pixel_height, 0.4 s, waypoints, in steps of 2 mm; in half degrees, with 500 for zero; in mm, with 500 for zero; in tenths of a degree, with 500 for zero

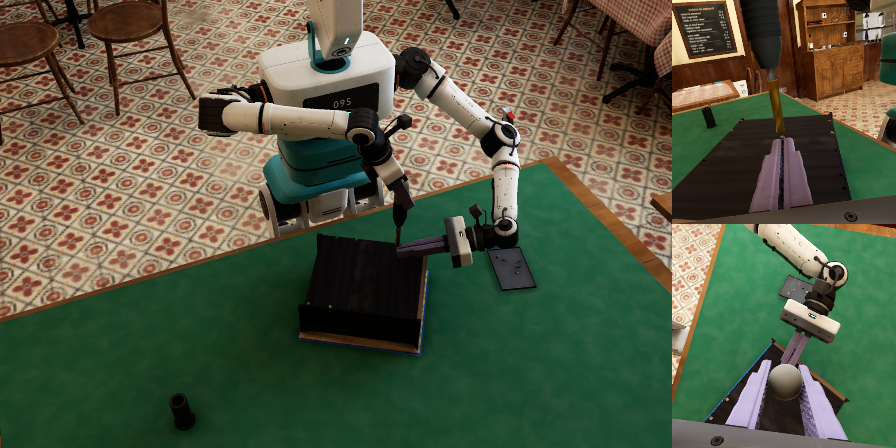R 140 1051 1123, 39 91 15, 37 0 -93, 33. L 143 1232 1121, -98 20 -3, -3 0 100, 2. Base. Camera 2160, -1 71 70, 100 2 0

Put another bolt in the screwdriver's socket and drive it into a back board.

R403199551500500500467 L400250464500500500498 B500500500
